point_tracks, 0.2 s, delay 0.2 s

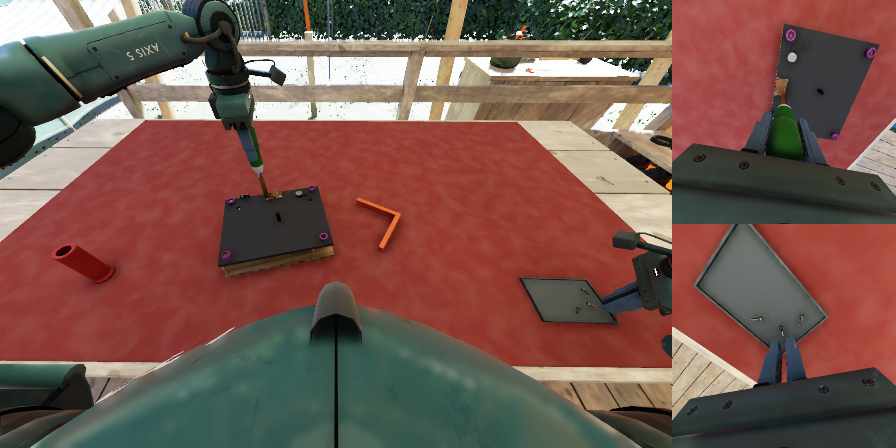R 549 158 443, 0 64 77, 54 -64 54, 8. L -184 -164 494, 1 65 76, 17 75 -64, 35. Base. Head 0 50. Camera 475, 0 -64 -77
0: (685.6, 274.9, 0.351)
1: (613.5, 309.1, 0.436)
2: (611.8, 297.3, 0.451)
10: (232.1, 88.7, 0.403)
11: (250.7, 155.6, 0.477)
12: (252.3, 142.4, 0.512)
base: (0.000, 0.000, 0.000)
head: (0.000, 0.872)

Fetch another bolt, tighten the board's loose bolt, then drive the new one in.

0: (685.9, 274.9, 0.351)
1: (613.7, 309.3, 0.435)
2: (611.9, 297.1, 0.451)
10: (233.6, 93.6, 0.409)
11: (252.2, 154.6, 0.494)
12: (252.8, 149.5, 0.507)
head: (0.000, 0.871)
